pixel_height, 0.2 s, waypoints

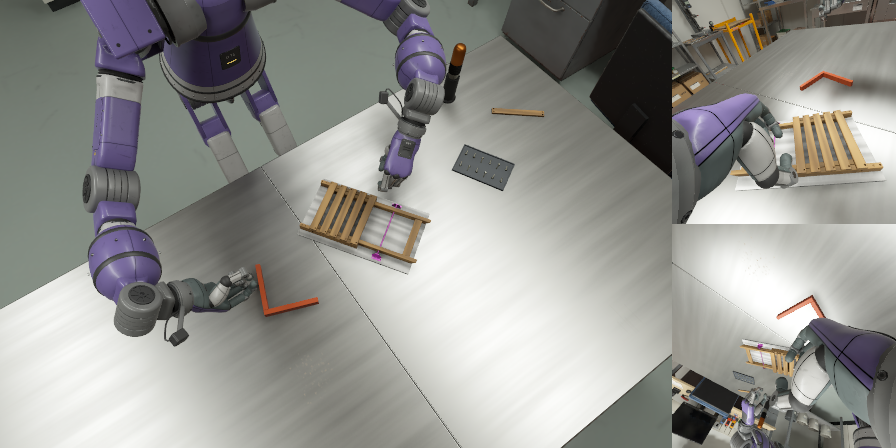R -182 855 321, 83 1 55, 0 100 0, 16, tips 18 25 106, 17 68 108, 6 44 74, -10 41 66. L 78 972 615, -33 94 4, 11 0 99, 16, tips 17 -25 106, 17 -69 108, 7 -44 74, -10 -40 66. Base. Camera 1100, -3 89 45, 100 3 0

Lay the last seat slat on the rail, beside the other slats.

R255276245500500500501t500500500i500500500m500500500r500500500 L379177128500500500499t499500500i500500500m500500499r500500500 B497536499
